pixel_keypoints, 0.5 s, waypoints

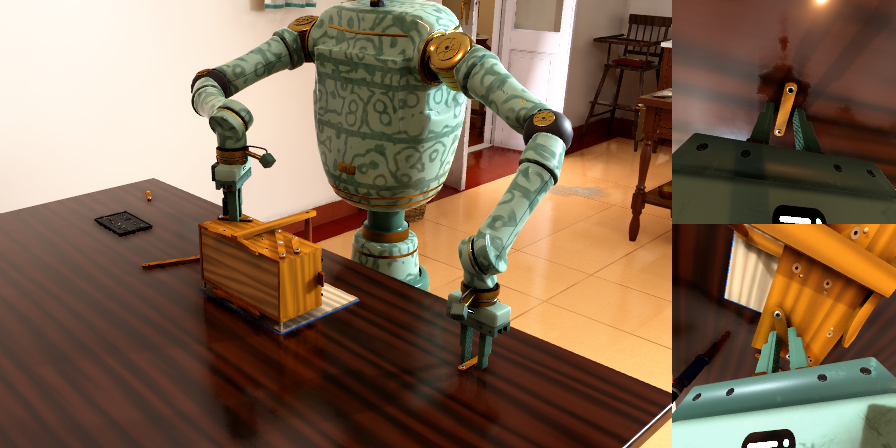R -220 -22 1690, 0 93 36, -18 36 -92, 13. L 258 250 1438, -1 93 36, -67 -27 69, 28. Base. Camera 757, 1 -93 -36

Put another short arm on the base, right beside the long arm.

R398408501401484497398488504 L641612500632694493640701507 B500500500
